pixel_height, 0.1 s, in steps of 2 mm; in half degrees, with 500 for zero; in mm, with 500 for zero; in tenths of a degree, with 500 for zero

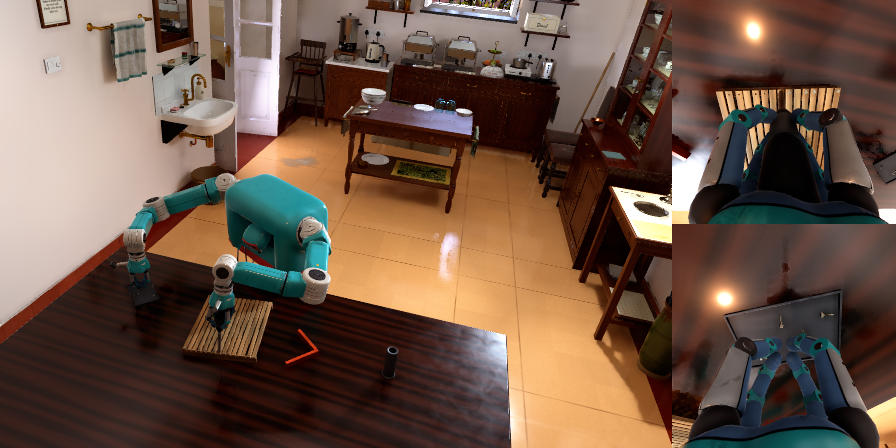R -672 1260 1640, 1 100 -1, 41 1 91, 12, tips 0 -12 123, 13 0 123, 0 13 123, -13 0 123. L -294 1154 1323, -9 99 -8, -76 -12 -64, 25, tips 0 20 123, 20 0 123, 0 -18 122, -17 0 122. Base. Camera 2069, 4 49 87, 100 -8 0

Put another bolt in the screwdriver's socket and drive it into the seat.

R140284404500500500499t500500500i500500500m500500500r500500500 L219324454499500500483t500477486i466499477m499531478r531499478 B500500500
